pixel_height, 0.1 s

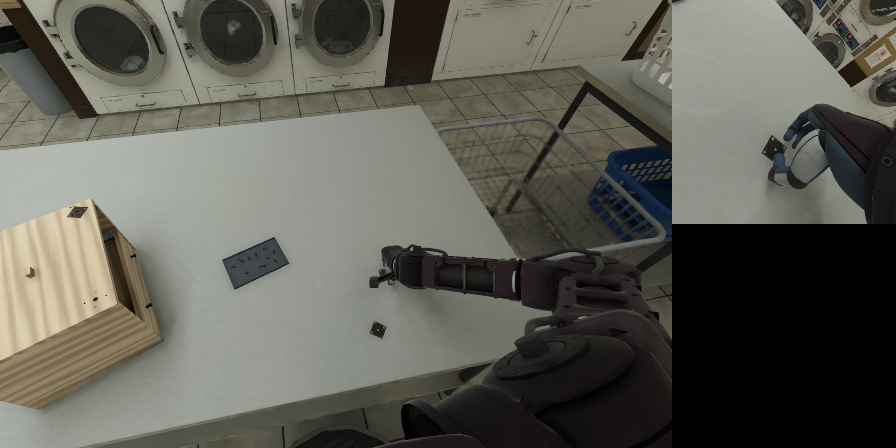R 127 700 402, 0 100 0, -13 0 99, 12, tips 14 22 91, 14 56 91, 5 37 62, -8 33 55, -18 33 50. Base. Head -26 51. Camera 712, 0 78 62, 100 0 0

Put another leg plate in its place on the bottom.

R385272008500500500501t500500500i500500500m500500500r500500500l500500500 B500500500 E501500
